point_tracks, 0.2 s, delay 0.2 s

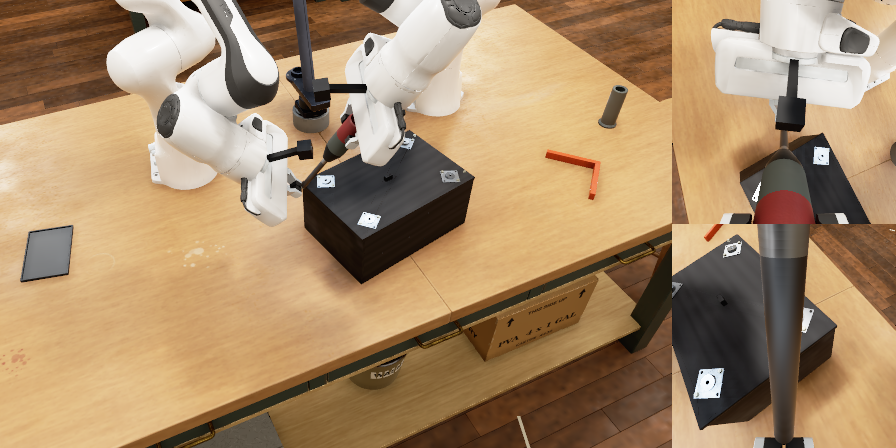R -77 -68 1145, 67 37 64, 3 85 -53, 2. L 23 -157 1010, -51 48 72, -14 -87 48, 36. Camera 998, 0 -70 -71
0: (244.8, 158.5, 1.068)
1: (293.9, 182.0, 1.150)
2: (293.9, 191.4, 1.139)
10: (390.7, 81.6, 0.923)
11: (346.7, 115.0, 1.023)
12: (351.8, 141.7, 0.996)

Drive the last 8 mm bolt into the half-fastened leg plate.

0: (244.8, 158.1, 1.067)
1: (294.0, 181.4, 1.150)
2: (294.0, 191.4, 1.137)
10: (390.5, 82.4, 0.923)
11: (351.2, 124.8, 1.017)
12: (346.8, 131.4, 1.003)
